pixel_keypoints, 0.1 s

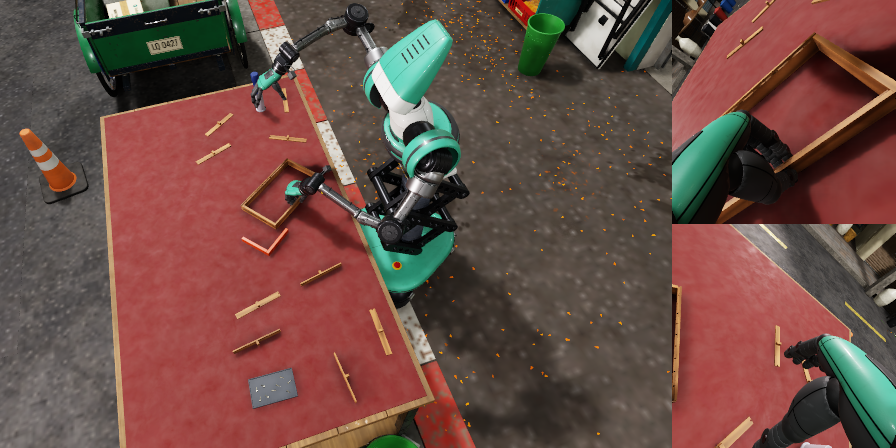R -268 -500 1928, 2 56 82, -95 27 -16, 96, tips 15 -12 123, 21 106 124, 4 106 125, -13 107 122, -28 104 102. L -152 -103 1959, 1 56 83, 80 49 -34, 3, tips 15 -38 124, 20 -56 126, 3 -56 125, -12 -56 122, -28 -52 109. Base. Camera 1579, -2 -56 -83

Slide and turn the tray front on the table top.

R430280500447311500420320500 L466431503470459504467458501t503472487i500517493m501507497r500505498l501500500
